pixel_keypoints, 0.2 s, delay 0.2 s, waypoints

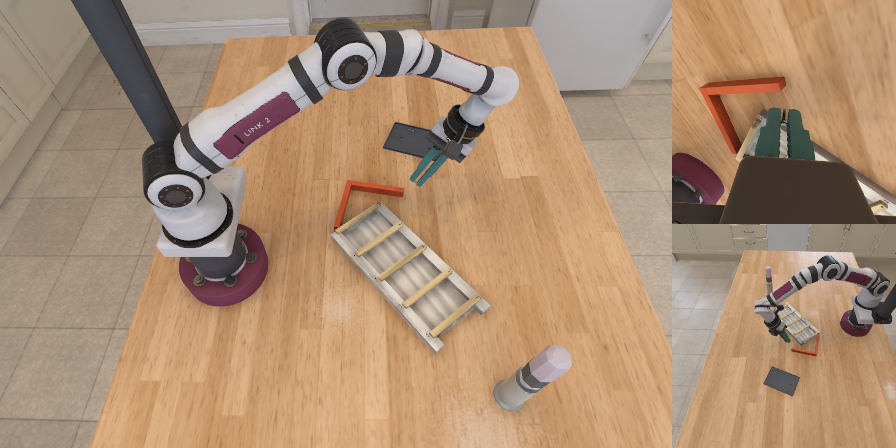R 173 -96 849, -36 53 77, 80 59 -3, 6. Camera 1489, -6 -57 -82

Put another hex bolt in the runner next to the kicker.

R611384500572446482579456479
